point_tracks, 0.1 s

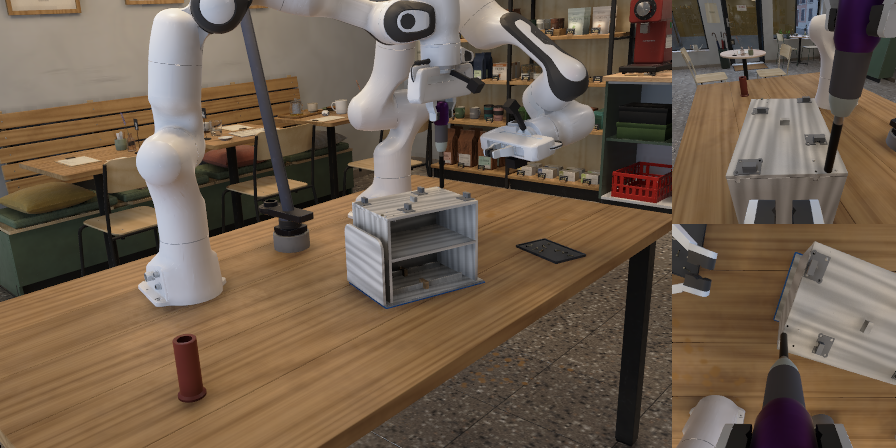R 241 -252 1477, 6 95 29, -71 25 -66, 36. L 364 -165 1492, -89 32 -32, -41 -25 88, 10. Camera 1343, -6 -95 -30
0: (439.6, 59.1, 1.442)
1: (447.7, 111.3, 1.495)
2: (432.8, 114.6, 1.458)
10: (533.0, 137.2, 1.531)
11: (488.1, 150.8, 1.505)
12: (496.0, 152.8, 1.479)

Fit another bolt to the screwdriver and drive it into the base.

0: (439.6, 58.6, 1.441)
1: (446.4, 111.2, 1.492)
2: (434.1, 113.9, 1.461)
